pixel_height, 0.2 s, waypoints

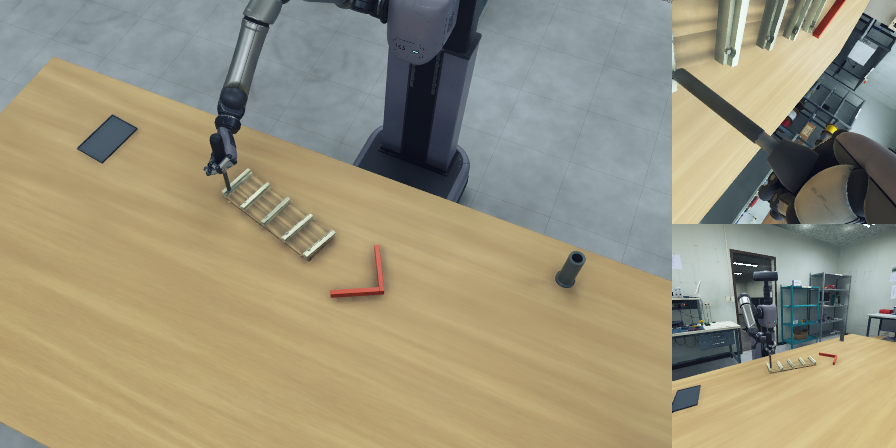R -332 1412 1039, -72 38 -58, 65 8 -76, 0, tips 12 40 100, 19 37 103, 4 31 98, -9 34 66. Base. Camera 1552, -1 85 53, 100 1 0

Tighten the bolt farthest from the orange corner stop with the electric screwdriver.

R208172137500500500500t500517492i493483490m499497498r500500490 B500500500
